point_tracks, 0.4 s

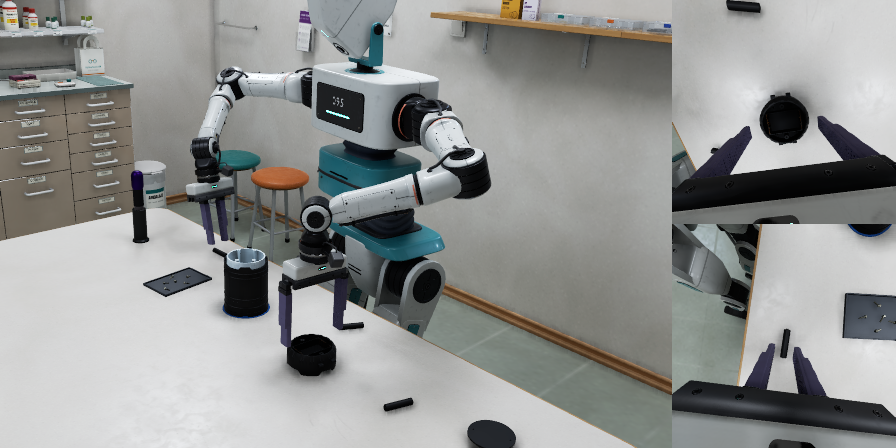R -337 41 2035, 11 97 19, -73 22 -65, 34. L -49 223 1491, -4 94 34, -79 18 -59, 123. Base. Camera 805, 4 -94 -35
0: (210.5, 196.2, 2.012)
1: (224.6, 235.3, 2.053)
2: (208.8, 239.7, 2.018)
10: (313.5, 277.5, 1.450)
11: (283.1, 339.3, 1.449)
12: (338.5, 321.0, 1.533)
base: (0.000, 0.000, 0.000)

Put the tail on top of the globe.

10: (312.8, 289.8, 1.458)
11: (282.7, 351.2, 1.457)
12: (337.7, 332.4, 1.541)
